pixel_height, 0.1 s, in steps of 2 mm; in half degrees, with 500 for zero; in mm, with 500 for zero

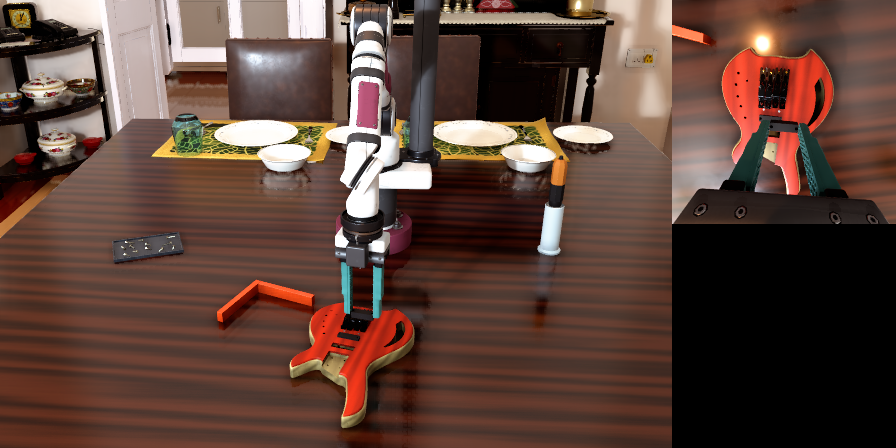R 39 624 1004, 1 100 1, 95 -1 -31, 38. Camera 1467, 0 42 91, 100 1 0

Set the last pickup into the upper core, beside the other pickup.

R348318417499502501491
